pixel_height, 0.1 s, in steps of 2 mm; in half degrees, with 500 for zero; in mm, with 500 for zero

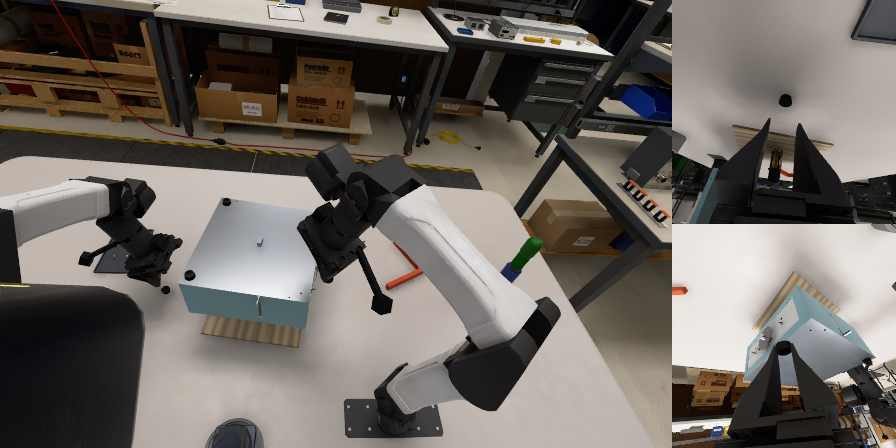R 49 495 359, -28 93 25, -74 -4 -68, 18. L -331 681 453, 43 90 -3, 5 1 100, 34. Camera 1497, 9 71 70, 99 -12 0

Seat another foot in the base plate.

R309281497505484500498 L157276408500500500500
